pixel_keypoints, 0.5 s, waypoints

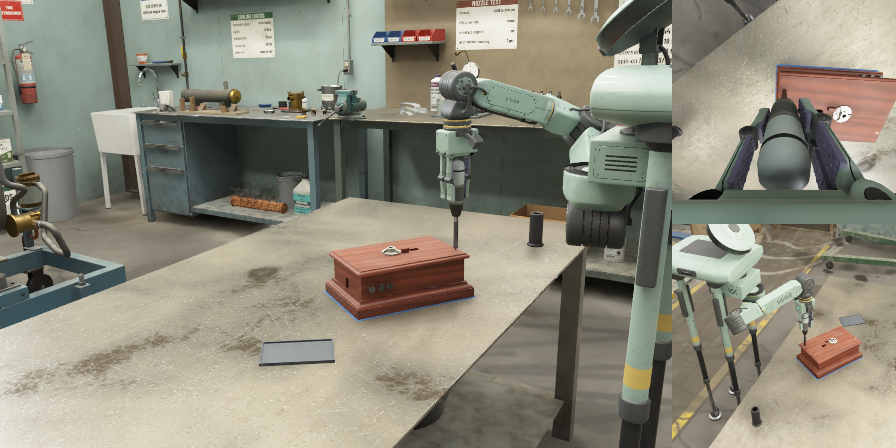R 285 -77 1522, 4 96 27, -90 15 -40, 35. Base. Camera 1359, -3 -96 -27

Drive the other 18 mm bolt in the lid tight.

R619376500626450499611453501 B500500500
